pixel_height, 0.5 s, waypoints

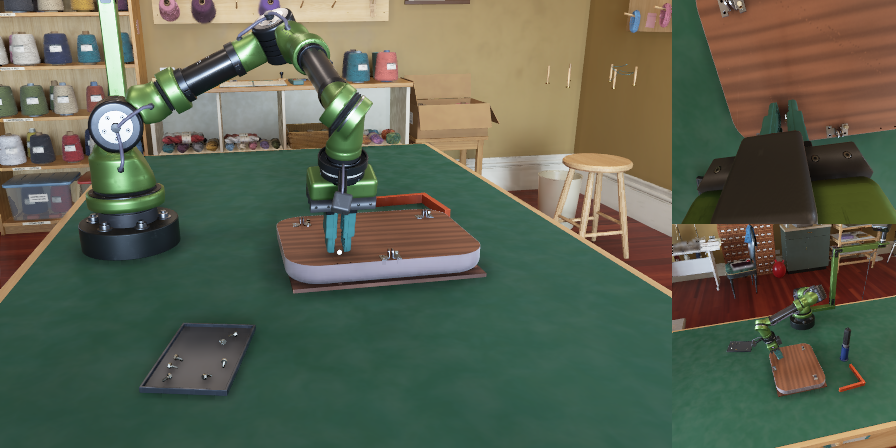R -1 318 877, -6 94 32, 98 0 17, 14. Camera 375, 0 32 95, 100 1 0

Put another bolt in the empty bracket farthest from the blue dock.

R337236064519500503500
